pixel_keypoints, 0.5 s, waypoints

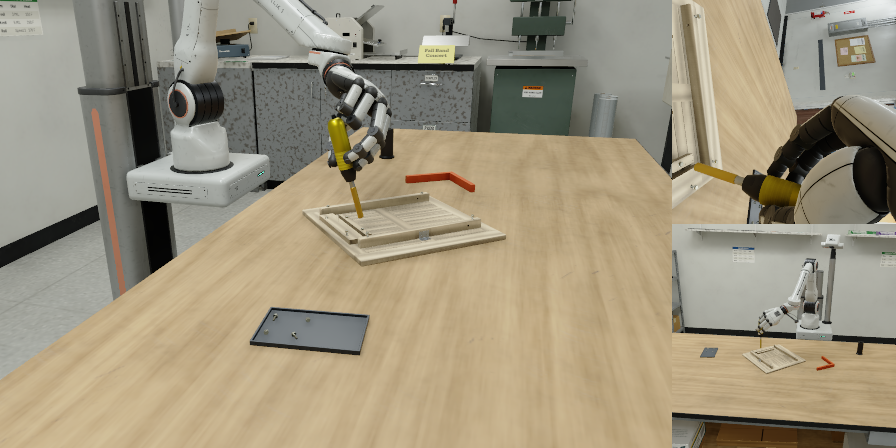R 19 -124 1051, -33 88 -35, 79 5 -61, 25, tips 22 41 177, 34 90 178, 8 85 178, -15 62 79, -31 60 72. Base. Camera 1167, -1 -94 -34

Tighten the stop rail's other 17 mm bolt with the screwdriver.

R543336471506405466518410475t499514496i499492498m500496498r500500500l501500500 B500500500
